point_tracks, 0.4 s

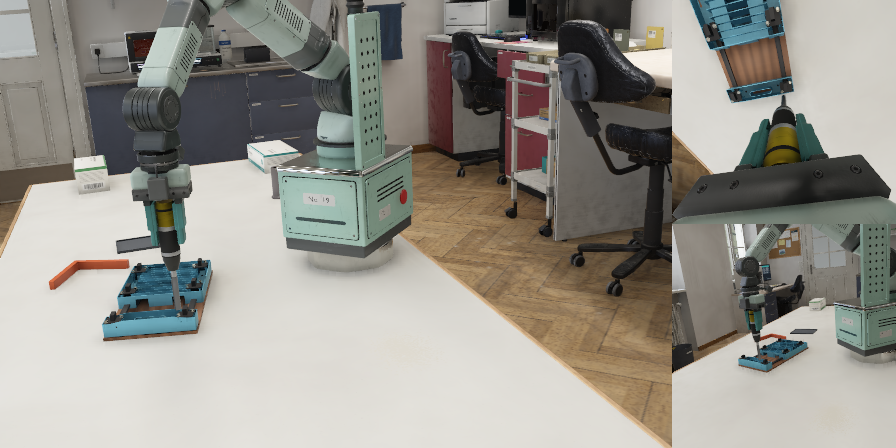R -293 22 1310, 6 95 30, 100 -7 4, 34. Camera 1347, -6 -95 -30
0: (159.1, 168.7, 1.274)
1: (152.2, 236.6, 1.309)
2: (183.1, 234.4, 1.311)

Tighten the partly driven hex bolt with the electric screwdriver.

0: (157.6, 168.7, 1.274)
1: (160.5, 236.0, 1.309)
2: (172.3, 235.1, 1.310)
